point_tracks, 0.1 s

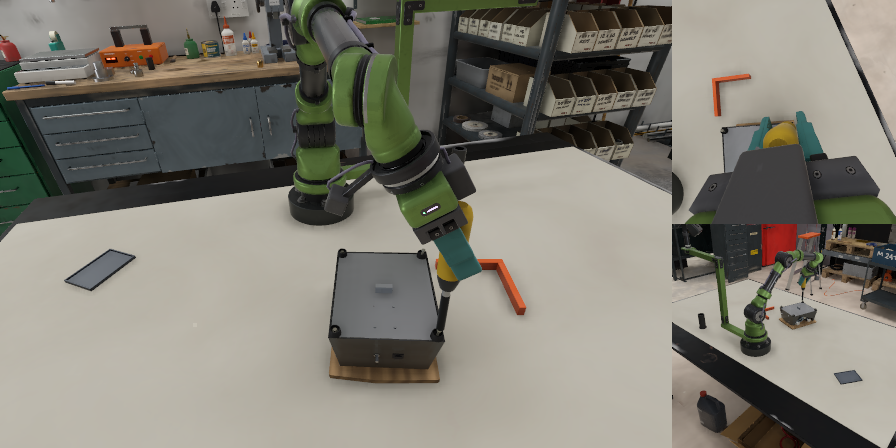R 144 35 429, 54 70 47, 1 55 -83, 35. Camera 505, -4 -83 -56
0: (413.6, 175.0, 0.372)
1: (452.2, 239.4, 0.452)
2: (466.0, 268.8, 0.406)

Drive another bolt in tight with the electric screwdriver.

0: (413.5, 176.7, 0.373)
1: (455.9, 249.4, 0.438)
2: (460.9, 260.1, 0.422)
